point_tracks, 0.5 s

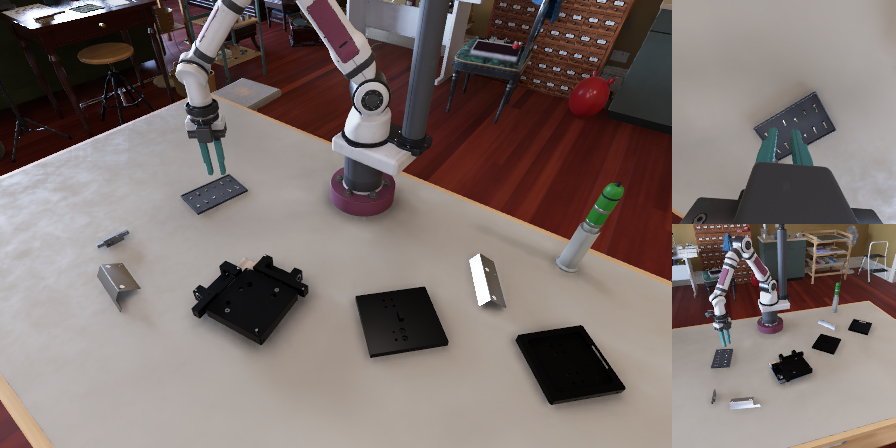R -295 -135 951, -2 73 68, -100 5 -8, 18. Camera 652, 1 -73 -68
0: (205.3, 124.4, 0.869)
1: (223.4, 168.1, 0.953)
2: (207.6, 168.7, 0.950)

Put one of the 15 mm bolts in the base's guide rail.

0: (208.6, 126.9, 0.881)
1: (224.2, 172.6, 0.955)
2: (213.4, 167.4, 0.971)
